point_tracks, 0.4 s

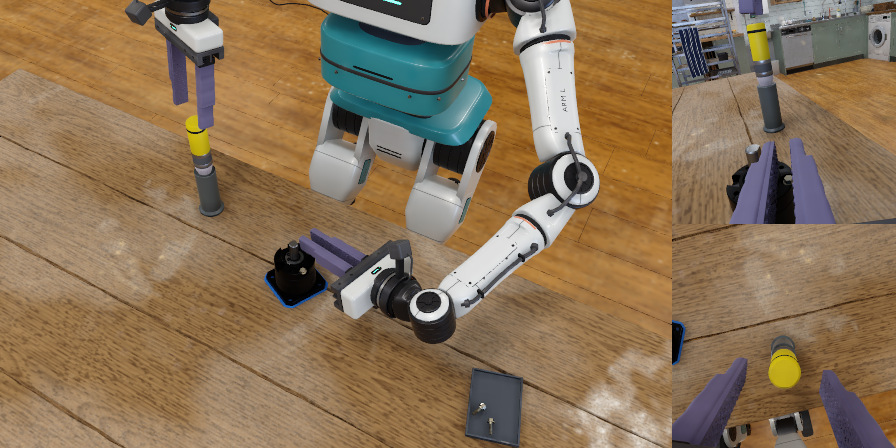R -237 -191 1121, -9 72 68, -62 -58 53, 70. L -39 28 1117, -68 -39 62, 72 -51 46, 13. Base. Camera 945, 0 -67 -74
0: (188.0, 41.5, 1.039)
1: (206.2, 120.9, 1.097)
2: (178.2, 94.2, 1.145)
10: (362.3, 272.0, 1.042)
11: (318.4, 234.8, 1.124)
12: (303.6, 245.3, 1.109)
base: (0.000, 0.000, 0.000)

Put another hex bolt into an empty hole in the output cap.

0: (187.9, 41.3, 1.039)
1: (206.1, 120.8, 1.097)
2: (178.1, 94.0, 1.145)
10: (376.1, 260.8, 0.999)
11: (339.3, 221.4, 1.096)
12: (306.2, 246.8, 1.064)
